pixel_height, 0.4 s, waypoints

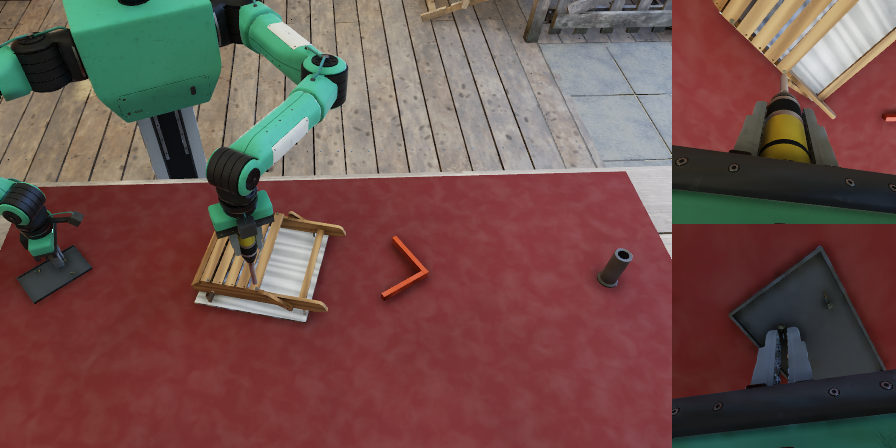R -671 1121 807, 0 100 1, 32 1 -95, 8. L -170 895 682, 0 100 0, 92 0 39, 34. Base. Camera 1136, 1 77 64, 100 -1 0

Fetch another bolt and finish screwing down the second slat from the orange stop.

R058259013500500500499 L247244242500500500467 B500500500
